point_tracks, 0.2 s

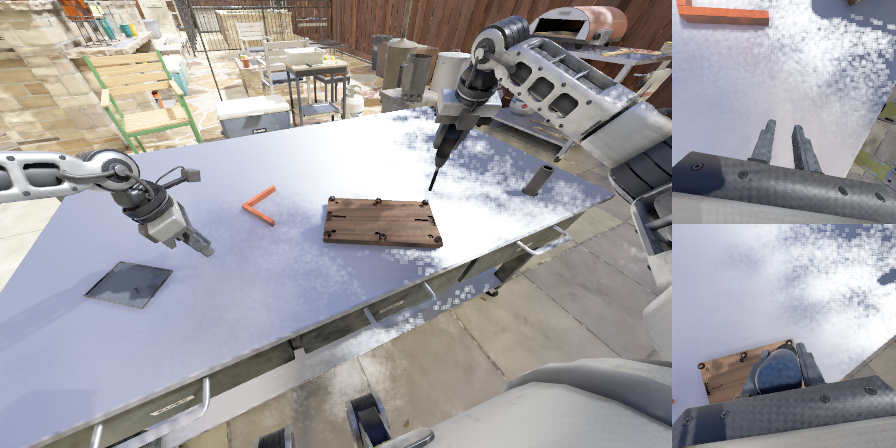R 272 -199 551, 4 44 90, 99 8 -8, 34. L -284 49 488, 28 61 74, 61 48 -63, 24. Base. Head -18 45. Camera 467, 0 -71 -71
0: (470.1, 95.6, 0.443)
1: (434.1, 141.5, 0.553)
2: (456.9, 142.6, 0.549)
10: (156.7, 209.3, 0.399)
11: (207.0, 251.3, 0.474)
12: (202.0, 240.4, 0.502)
base: (0.000, 0.000, 0.000)
head: (-0.306, 0.785)

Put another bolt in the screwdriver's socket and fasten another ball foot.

0: (470.2, 95.4, 0.443)
1: (436.3, 141.4, 0.552)
2: (454.8, 142.3, 0.548)
10: (133.0, 214.8, 0.391)
11: (184.0, 258.6, 0.466)
12: (178.8, 247.5, 0.492)
